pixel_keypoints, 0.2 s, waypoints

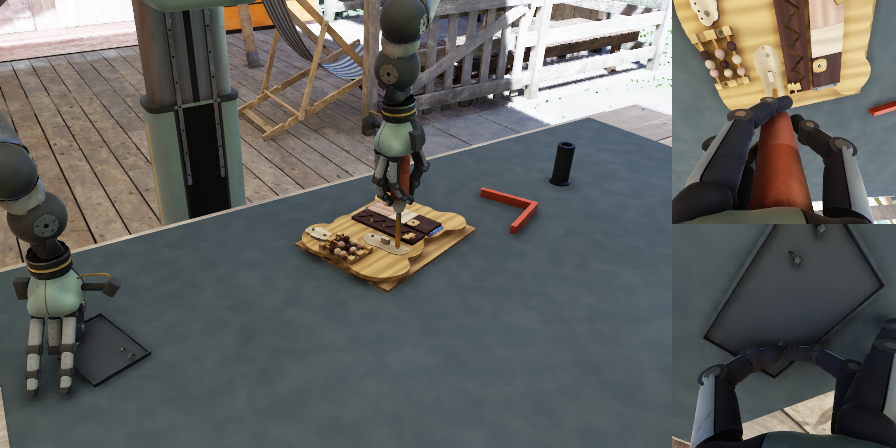R -416 196 953, 0 88 47, 8 47 -88, 5, tips 0 -12 127, 23 103 129, 0 11 128, -23 102 129. L 123 -60 1115, 10 85 52, 85 -34 41, 27, tips 0 15 144, 23 0 146, 0 -30 147, -23 -1 146. Base. Camera 644, 0 -87 -50

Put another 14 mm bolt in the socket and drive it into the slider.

R222594504240681502236694507t500501501i500495504m500496499r500495504 L562365502571449499558457505t500483492i500499500m500527491r500500500 B500500500
